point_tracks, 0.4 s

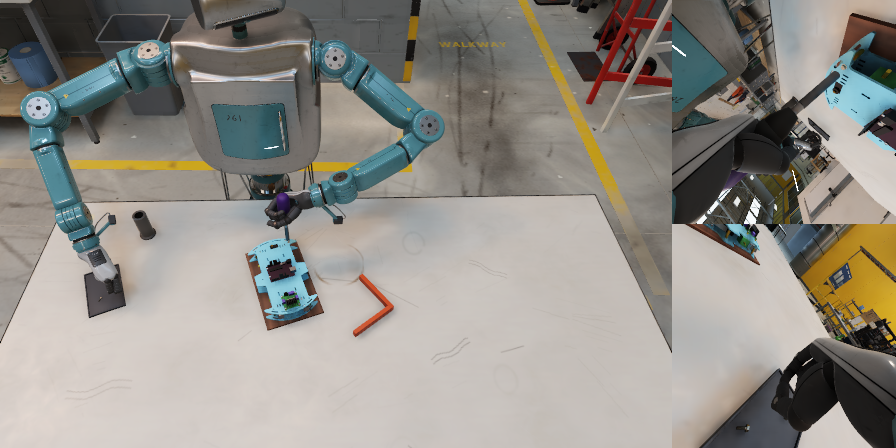R -605 179 1316, -6 73 68, 61 56 -55, 0, tips 18 41 105, 19 53 107, 7 45 63. L -179 3 1258, -64 68 -36, 74 41 -54, 0, tips 36 -65 102, 20 -35 71, 5 -35 71. Base. Camera 1148, -1 -64 -77
0: (101.3, 258.8, 1.234)
1: (112.1, 286.3, 1.322)
2: (114.7, 291.0, 1.311)
3: (0.018, 0.041, 0.105)
4: (0.019, 0.053, 0.107)
5: (0.007, 0.045, 0.063)
10: (297.2, 193.9, 1.301)
11: (269.0, 225.8, 1.253)
12: (264.0, 222.7, 1.263)
13: (0.036, -0.065, 0.102)
14: (0.020, -0.035, 0.071)
15: (0.005, -0.035, 0.071)
base: (0.000, 0.000, 0.000)

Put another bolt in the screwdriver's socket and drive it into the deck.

0: (98.9, 255.3, 1.223)
1: (110.0, 283.3, 1.310)
2: (112.6, 288.0, 1.299)
3: (0.019, 0.045, 0.103)
4: (0.019, 0.050, 0.105)
5: (0.007, 0.045, 0.064)
10: (297.2, 193.7, 1.300)
11: (269.1, 225.7, 1.253)
12: (264.0, 222.6, 1.263)
13: (0.034, -0.075, 0.096)
14: (0.022, -0.046, 0.055)
15: (0.006, -0.043, 0.054)
